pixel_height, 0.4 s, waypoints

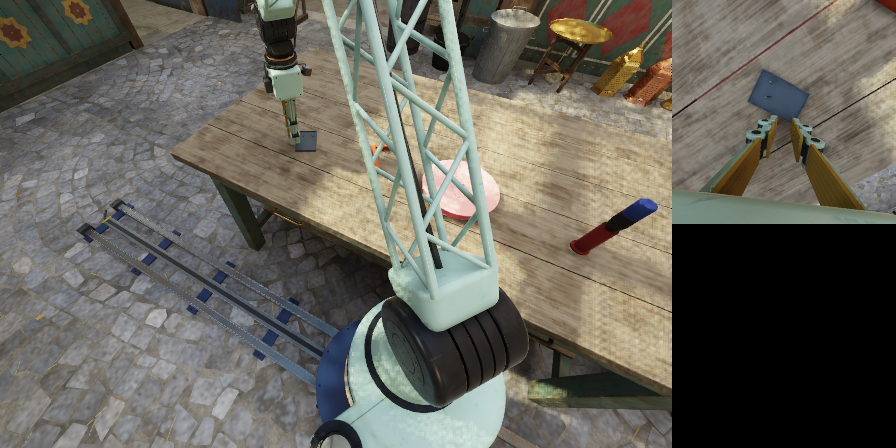R -153 605 794, 0 100 -1, 34 -1 -94, 28. Base. Camera 664, 0 83 56, 100 0 0

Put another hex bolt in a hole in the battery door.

R296131055501554499500 B500500500
